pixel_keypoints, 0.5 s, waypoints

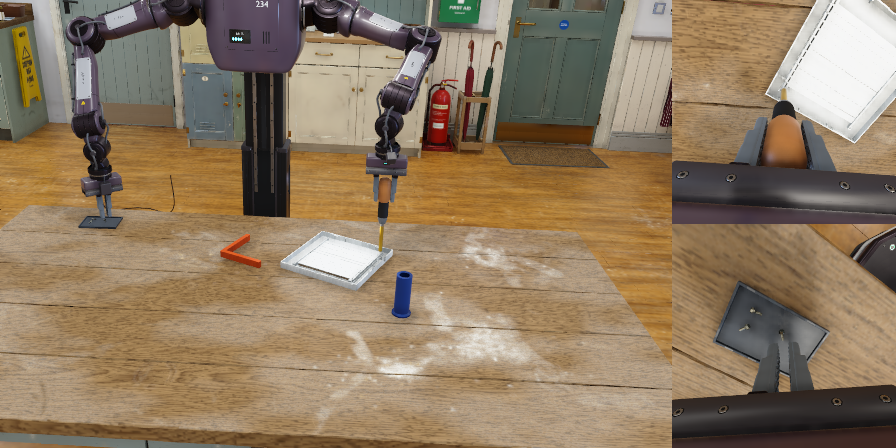R -717 -34 1973, -4 90 42, 82 -22 53, 10. L 135 -75 1774, -4 91 42, -100 -6 4, 35. Base. Camera 862, 4 -91 -42

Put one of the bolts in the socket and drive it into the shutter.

R266428500265485498277481501 L550397502539457502554458502 B500500500
